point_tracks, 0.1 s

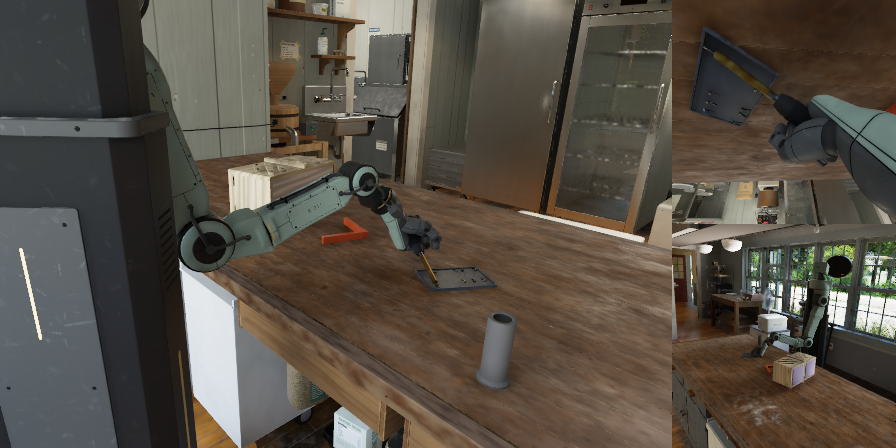R 248 21 1061, 97 3 26, -18 79 59, 0, tips 44 76 123, 27 49 78, 7 48 78, -14 45 71. Base. Camera 425, 2 -95 -32
0: (392.5, 230.4, 1.030)
1: (441.0, 228.5, 1.055)
2: (438.4, 235.0, 1.067)
3: (0.044, 0.076, 0.123)
4: (0.027, 0.049, 0.078)
5: (0.007, 0.048, 0.078)
6: (-0.014, 0.045, 0.071)
base: (0.000, 0.000, 0.000)

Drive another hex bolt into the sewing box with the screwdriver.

0: (391.8, 228.6, 1.031)
1: (440.3, 226.9, 1.056)
2: (437.6, 233.5, 1.068)
3: (0.043, 0.078, 0.122)
4: (0.028, 0.055, 0.070)
5: (0.006, 0.055, 0.071)
6: (-0.013, 0.052, 0.065)
